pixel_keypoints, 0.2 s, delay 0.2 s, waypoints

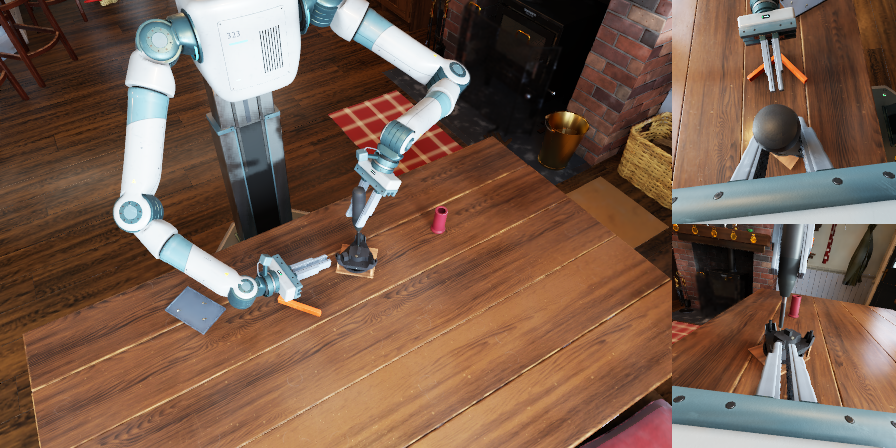R -33 108 1402, 80 -27 53, 57 62 -54, 9. L 56 -18 1371, -39 79 47, -57 -61 55, 37. Base. Camera 1220, -2 -66 -75

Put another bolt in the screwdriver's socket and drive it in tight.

R452575500484549502491561498 L537436501517486493521492508 B500500500
